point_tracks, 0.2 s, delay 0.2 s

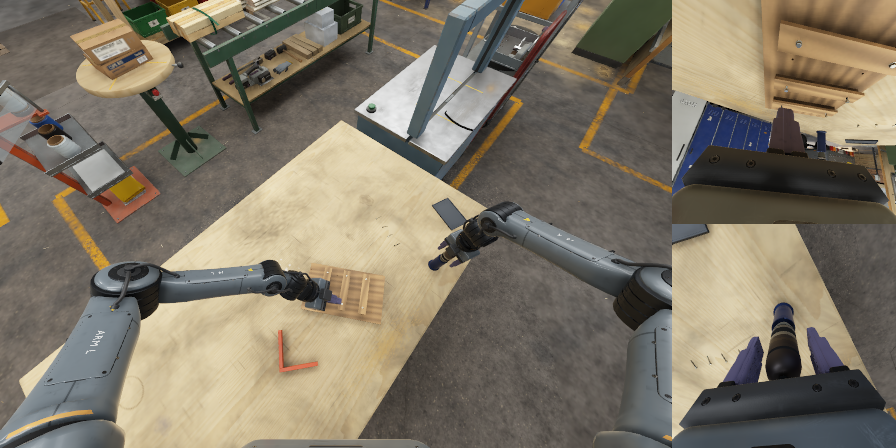R 413 115 824, 0 44 90, 41 82 -40, 63. L 2 272 794, 63 44 64, 18 -88 43, 0. Base. Head 0 64. Camera 932, 0 -44 -90
0: (464.3, 242.4, 0.716)
1: (440.6, 244.5, 0.840)
2: (454.3, 264.2, 0.807)
10: (311.9, 291.3, 0.718)
11: (336.1, 296.7, 0.798)
12: (335.1, 302.6, 0.790)
base: (0.000, 0.000, 0.000)
head: (0.002, 1.118)

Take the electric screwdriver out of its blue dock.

0: (463.2, 242.8, 0.722)
1: (443.0, 249.3, 0.838)
2: (450.0, 259.4, 0.821)
10: (311.8, 291.3, 0.718)
11: (336.1, 296.7, 0.798)
12: (335.1, 302.5, 0.790)
head: (0.004, 1.118)
